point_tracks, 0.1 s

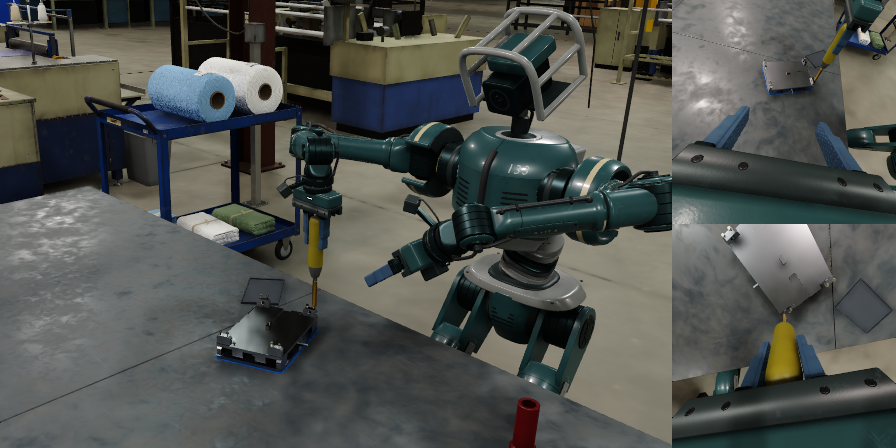R -45 38 1609, -4 94 35, -73 -27 63, 34. L 97 86 1291, -59 39 71, 69 -23 69, 90. Base. Camera 816, 3 -94 -34
0: (316.5, 189.1, 1.568)
1: (323.6, 243.4, 1.592)
2: (306.5, 236.6, 1.627)
10: (434.6, 246.2, 1.206)
11: (407.8, 262.5, 1.329)
12: (369.2, 279.2, 1.253)
base: (0.000, 0.000, 0.000)

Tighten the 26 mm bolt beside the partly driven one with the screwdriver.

0: (316.4, 190.8, 1.569)
1: (318.1, 242.9, 1.604)
2: (311.7, 240.4, 1.617)
10: (434.4, 246.0, 1.206)
11: (407.6, 262.5, 1.329)
12: (369.0, 279.3, 1.253)
